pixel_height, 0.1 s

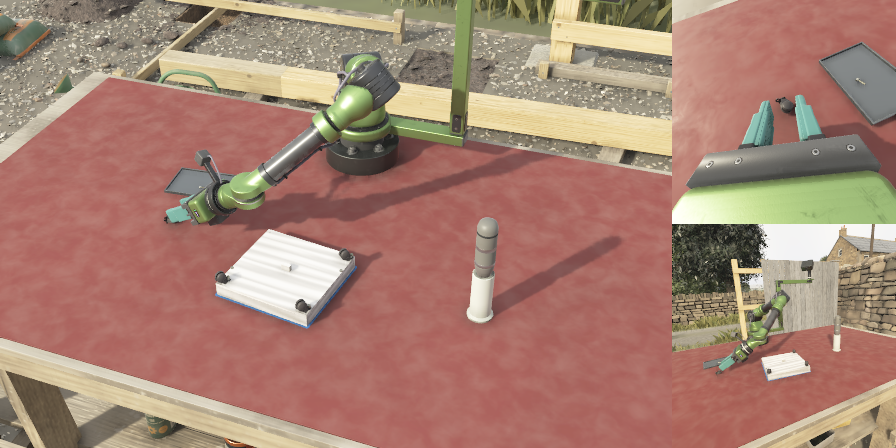R -348 1073 1502, -72 52 46, 54 0 84, 33. Camera 1116, -1 60 80, 100 2 0

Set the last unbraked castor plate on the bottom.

R179209041500499500494
